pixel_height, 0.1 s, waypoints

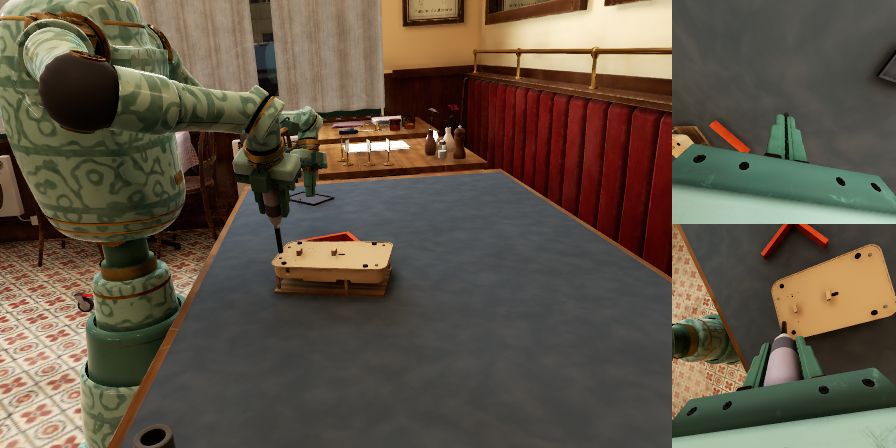R -136 277 960, -2 89 45, 96 14 -25, 33. L -100 390 1490, -1 93 -36, 64 28 71, 2. Base. Camera 465, -2 31 95, 100 6 0

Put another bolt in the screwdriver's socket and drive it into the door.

R285176236496480490489 L310194086478444529498 B500500500
